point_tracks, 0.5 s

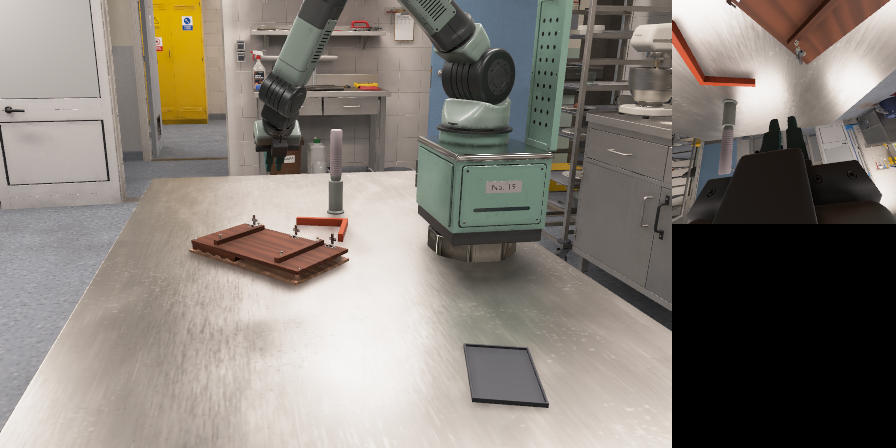R -144 -139 1361, -17 54 82, -97 7 -25, 12. Camera 443, 0 -96 -29
0: (277.0, 127.6, 1.262)
1: (279.1, 162.4, 1.365)
2: (265.3, 163.0, 1.357)

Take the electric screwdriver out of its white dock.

0: (270.3, 115.5, 1.272)
1: (296.6, 152.2, 1.367)
2: (262.2, 151.1, 1.377)
